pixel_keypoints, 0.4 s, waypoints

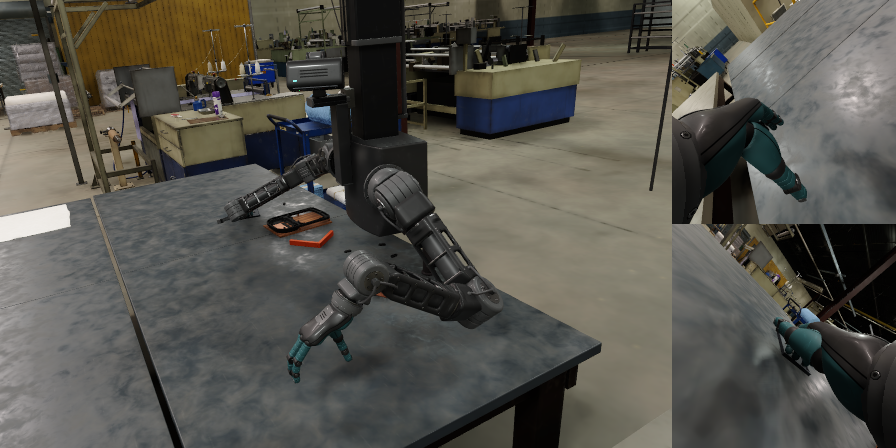R -402 -5 2271, 21 62 75, -16 -74 66, 0, tips 65 96 80, 23 81 106, 5 84 111, -13 78 105. L -31 290 1048, 7 93 36, 95 -18 26, 96, tips 15 12 123, 21 -106 124, 4 -106 125, -13 -107 122. Base. Camera 772, -8 -93 -36

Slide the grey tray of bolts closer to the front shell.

R401479483410508483410503483t501500500i500492497m500489499r500500500 L479632500 B500500500
